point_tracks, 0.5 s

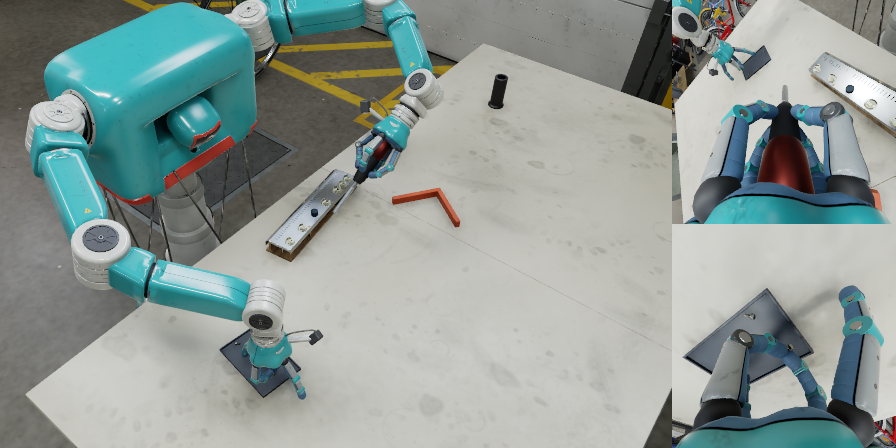R -125 293 1226, -1 71 70, -62 55 -56, 0, tips 0 -5 109, 75 0 121, 0 6 110, -75 0 122. L 66 -119 1364, -59 81 6, -73 -56 38, 22, tips 0 19 121, 17 0 122, 0 -17 121, -18 0 121. Base. Camera 1091, 0 -71 -70
0: (267.2, 336.4, 1.141)
1: (274.9, 368.7, 1.231)
2: (268.0, 375.7, 1.220)
3: (0.000, -0.005, 0.109)
4: (0.075, 0.000, 0.121)
5: (0.000, 0.006, 0.110)
6: (-0.075, 0.000, 0.122)
10: (397.7, 123.7, 1.358)
11: (357.8, 163.4, 1.373)
12: (372.4, 173.6, 1.356)
13: (0.000, 0.019, 0.121)
14: (0.017, 0.000, 0.122)
15: (0.000, -0.017, 0.121)
16: (-0.018, 0.000, 0.121)
base: (0.000, 0.000, 0.000)

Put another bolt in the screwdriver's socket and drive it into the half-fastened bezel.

0: (267.3, 323.1, 1.151)
1: (278.0, 354.6, 1.242)
2: (272.0, 362.2, 1.231)
3: (0.000, 0.001, 0.104)
5: (0.000, -0.005, 0.100)
10: (398.1, 123.1, 1.357)
11: (360.7, 164.5, 1.369)
12: (370.2, 171.2, 1.358)
13: (-0.001, -0.004, 0.108)
14: (-0.013, 0.007, 0.101)
15: (-0.004, 0.011, 0.101)
16: (0.016, 0.006, 0.097)
